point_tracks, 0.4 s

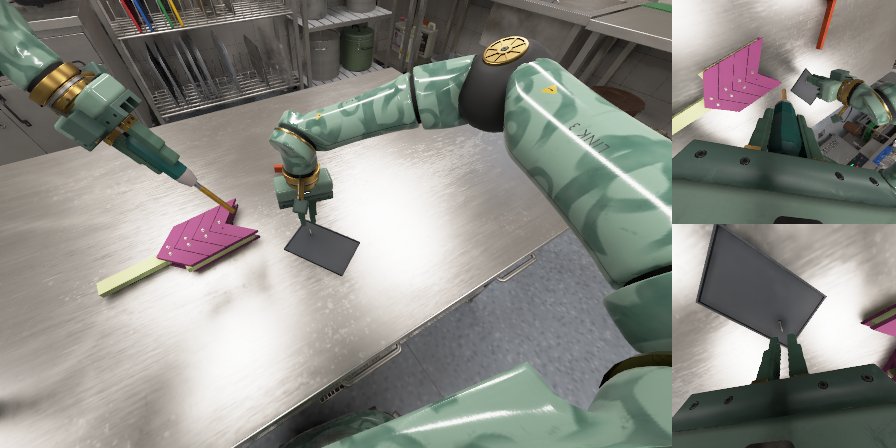R -65 -12 594, 0 62 78, -96 22 -18, 11. L -292 -106 435, 53 53 66, 85 -30 -43, 30. Base. Head -18 52. Camera 501, 0 -62 -79
0: (301.5, 178.3, 0.500)
1: (313.4, 216.2, 0.597)
2: (300.0, 219.2, 0.592)
10: (77.7, 99.6, 0.355)
11: (170.7, 153.8, 0.424)
12: (154.1, 166.0, 0.446)
base: (0.000, 0.000, 0.000)
head: (-0.321, 0.906)

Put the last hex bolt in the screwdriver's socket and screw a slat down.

0: (301.9, 180.1, 0.502)
1: (314.3, 217.2, 0.599)
2: (299.7, 220.5, 0.593)
10: (77.1, 99.1, 0.355)
11: (165.3, 157.2, 0.430)
12: (158.5, 162.2, 0.438)
head: (-0.319, 0.906)
